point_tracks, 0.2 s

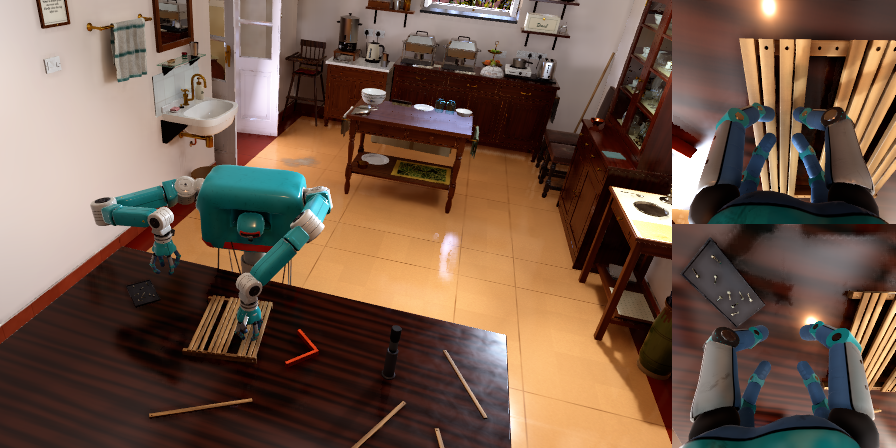R -641 166 1924, -7 87 49, 66 41 -62, 50, tips 0 -31 123, 32 0 123, 0 32 123, -32 0 123. L -309 392 1811, -8 87 49, -75 27 -60, 32, tips 0 23 123, 23 0 123, 0 -22 122, -22 0 122. Base. Camera 2069, 8 -87 -49
0: (162.4, 240.0, 1.865)
1: (161.3, 262.8, 1.946)
2: (169.7, 271.3, 1.903)
3: (0.000, -0.031, 0.123)
4: (0.032, 0.000, 0.123)
5: (0.000, 0.032, 0.123)
6: (-0.032, 0.000, 0.123)
10: (248.1, 306.6, 1.752)
11: (241.8, 336.0, 1.796)
12: (254.2, 330.2, 1.827)
13: (0.000, 0.023, 0.123)
14: (0.023, 0.000, 0.123)
15: (0.000, -0.022, 0.122)
16: (-0.022, 0.000, 0.122)
base: (0.000, 0.000, 0.000)

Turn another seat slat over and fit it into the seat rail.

0: (162.4, 240.0, 1.865)
1: (161.2, 262.7, 1.946)
2: (169.7, 271.4, 1.902)
4: (0.031, 0.000, 0.123)
10: (247.5, 303.6, 1.736)
11: (241.5, 332.3, 1.786)
12: (254.5, 325.8, 1.817)
14: (0.024, 0.000, 0.123)
15: (0.000, -0.024, 0.123)
16: (-0.024, 0.000, 0.123)
